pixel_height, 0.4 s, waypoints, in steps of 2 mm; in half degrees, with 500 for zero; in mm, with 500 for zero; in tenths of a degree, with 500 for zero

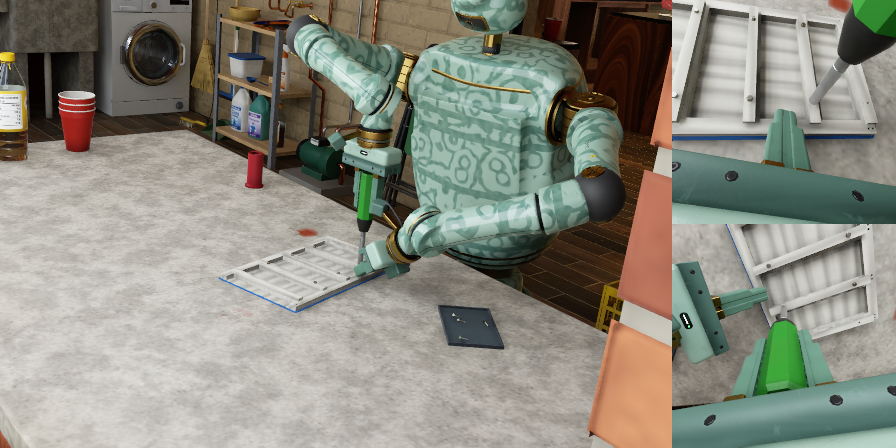R 105 510 1552, 0 100 1, -71 -1 71, 31. L 105 630 1504, -49 64 59, 77 0 64, 0. Base. Camera 1415, 3 34 94, 100 -9 0

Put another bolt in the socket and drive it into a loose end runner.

R368184472500500500490 L361269392500500500500 B500500500
